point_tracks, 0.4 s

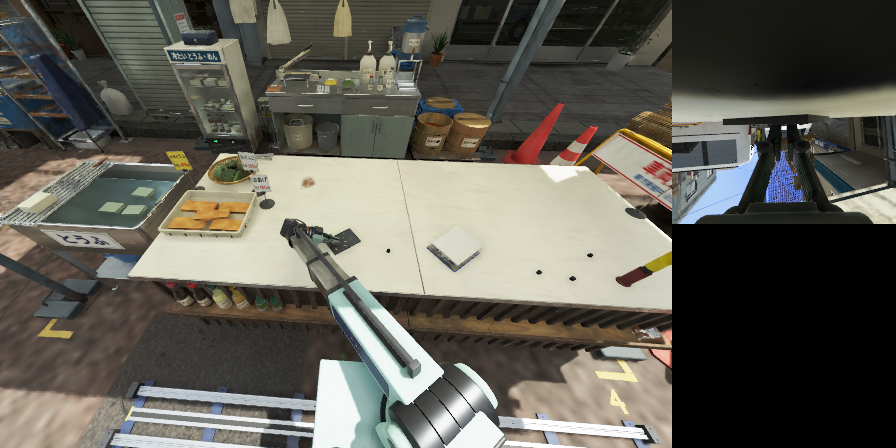R 1 80 1052, 87 26 43, -10 -74 66, 6. Base. Head 3 48. Camera 858, 0 -67 -75
0: (311.9, 233.8, 1.001)
1: (335.5, 242.2, 1.043)
2: (334.9, 237.8, 1.060)
base: (0.000, 0.000, 0.000)
head: (0.058, 0.842)

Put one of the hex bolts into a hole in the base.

0: (313.9, 231.8, 0.989)
1: (337.2, 240.6, 1.034)
2: (336.6, 236.3, 1.051)
